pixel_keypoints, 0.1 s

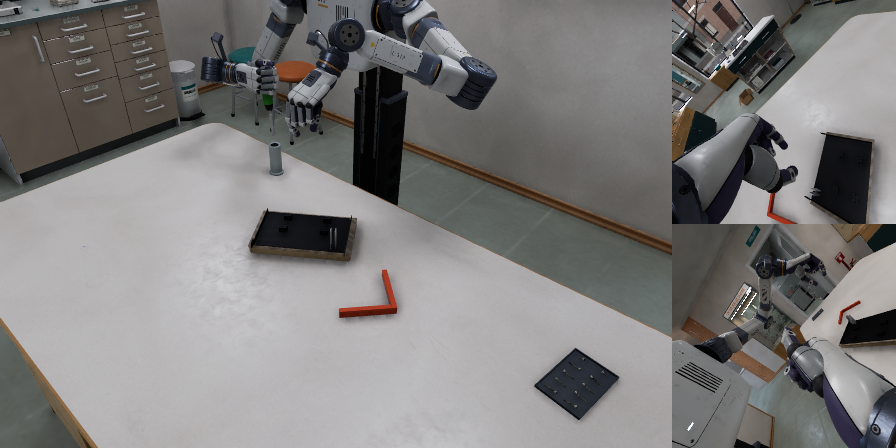R -158 -456 1521, 95 -18 24, 30 56 -77, 0, tips 54 100 78, 22 41 74, 5 40 77, -12 45 81, -29 53 83. L -71 -218 1178, 0 81 59, 80 -36 49, 16, tips 15 -25 124, 16 -69 125, 6 -43 74, -10 -40 66, -22 -39 59. Base. Camera 856, 0 -81 -59

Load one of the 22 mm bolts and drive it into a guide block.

R406276500445268500447271500t500500500i500501496m500500494r500500496l500498499 L467281500474355499463359501t500500500i499501500m500500500r500500500l500500499 B500500500
